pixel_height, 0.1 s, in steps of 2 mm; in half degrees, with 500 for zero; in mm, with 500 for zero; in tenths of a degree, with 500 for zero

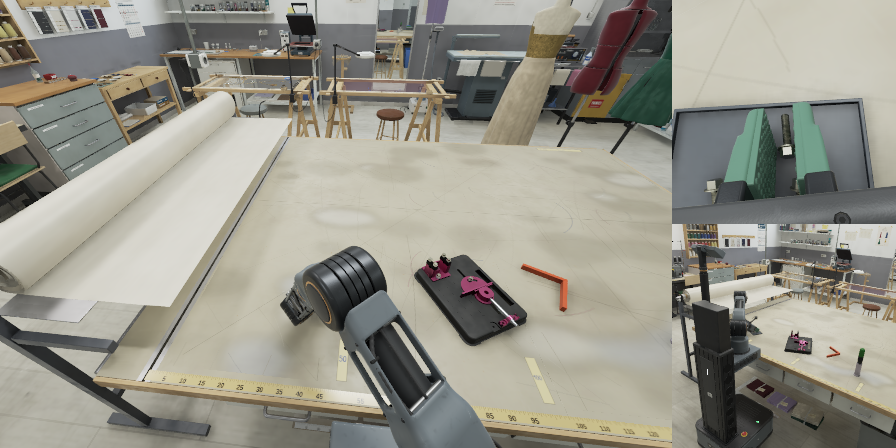R -30 716 531, 36 56 74, 90 0 -43, 16. Base. Camera 1502, 0 64 77, 100 0 0

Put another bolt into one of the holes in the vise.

R326287393500500500491 B500500500
